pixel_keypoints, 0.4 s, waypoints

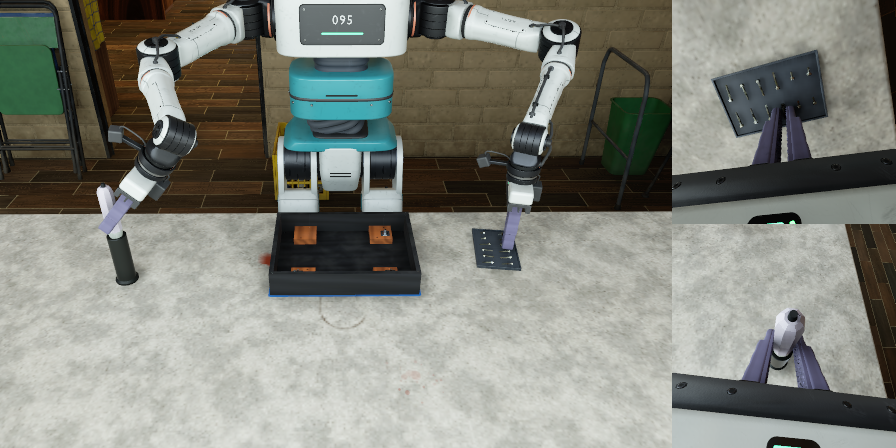R -453 -5 1147, -64 59 50, 13 -55 82, 28. L 396 41 1313, 0 83 55, 23 -54 81, 8. Base. Camera 781, 0 -83 -56

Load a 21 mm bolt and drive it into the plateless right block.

R304439500274498510278491490 L679460502670523499670530504 B500500500
